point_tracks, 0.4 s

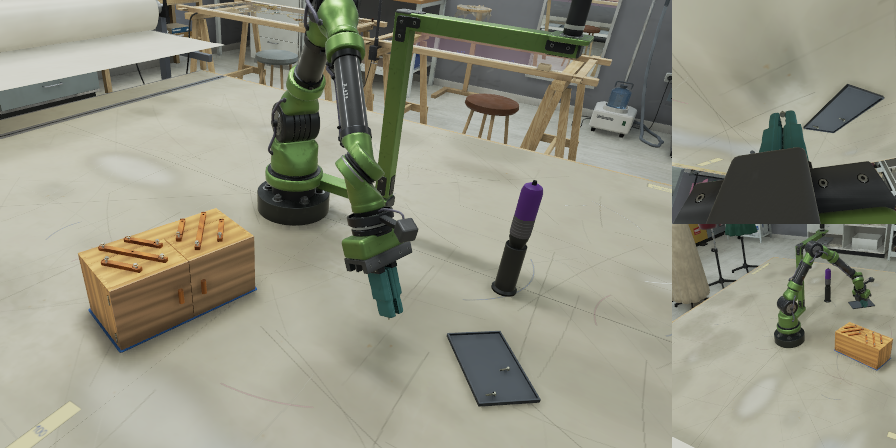R 83 127 781, 22 96 19, 76 -29 58, 6. Camera 1348, 6 -86 -51
0: (372.8, 231.4, 0.758)
1: (382.9, 309.0, 0.774)
2: (394.7, 302.4, 0.789)

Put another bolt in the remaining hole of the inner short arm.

0: (347.1, 221.1, 0.736)
1: (343.1, 297.8, 0.768)
2: (355.1, 295.2, 0.776)
